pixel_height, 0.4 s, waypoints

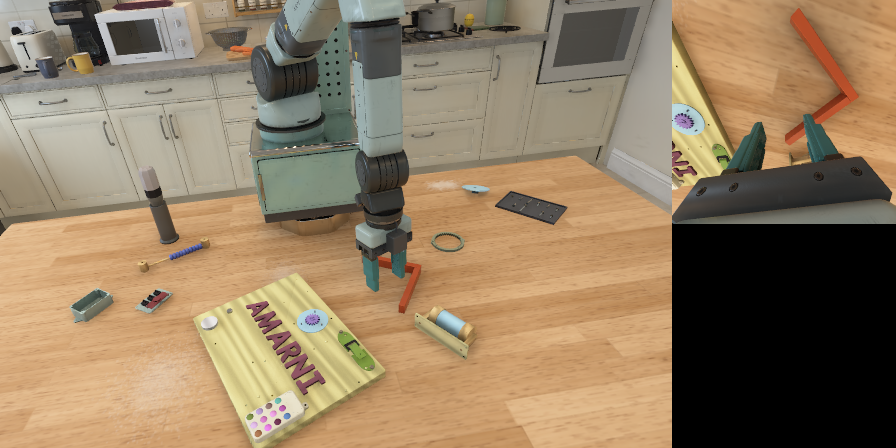R 62 520 613, 2 100 -6, 83 1 56, 53. Camera 575, -4 54 84, 100 7 0

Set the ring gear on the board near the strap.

R423244051504448502539
